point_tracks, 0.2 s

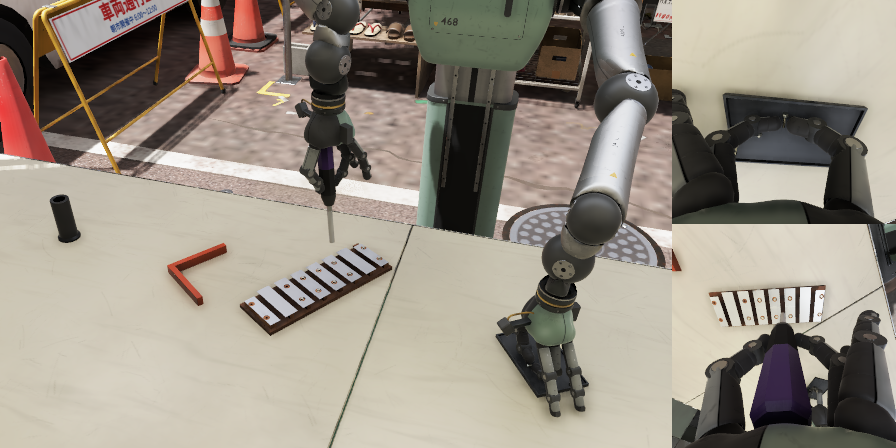R -14 -80 1180, 0 83 56, 75 -36 55, 21, tips 0 -22 144, 23 87 142, 0 17 145, -23 78 145. L 338 247 1085, -7 84 55, -29 -54 79, 5, tips 0 12 129, 23 -102 129, 0 -10 130, -23 -102 129. Base. Camera 808, 1 -83 -56
0: (327.4, 121.7, 1.113)
1: (319.2, 184.1, 1.168)
2: (335.8, 177.0, 1.191)
3: (0.000, -0.022, 0.144)
4: (0.023, 0.087, 0.142)
5: (0.000, 0.017, 0.145)
6: (-0.023, 0.078, 0.145)
10: (548.3, 313.2, 1.019)
11: (526.9, 360.7, 1.094)
12: (534.5, 371.0, 1.075)
13: (0.000, 0.012, 0.129)
14: (0.023, -0.102, 0.129)
15: (0.000, -0.010, 0.130)
16: (-0.023, -0.102, 0.129)
base: (0.000, 0.000, 0.000)

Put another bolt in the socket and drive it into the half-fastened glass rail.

0: (327.5, 121.5, 1.112)
1: (322.4, 182.6, 1.172)
2: (333.0, 178.1, 1.186)
3: (0.000, 0.002, 0.133)
4: (0.023, 0.089, 0.140)
5: (0.000, -0.016, 0.127)
10: (547.8, 313.9, 1.021)
11: (527.0, 362.0, 1.095)
12: (533.6, 370.9, 1.078)
13: (0.000, 0.009, 0.129)
15: (0.000, -0.008, 0.131)
16: (-0.023, -0.102, 0.130)
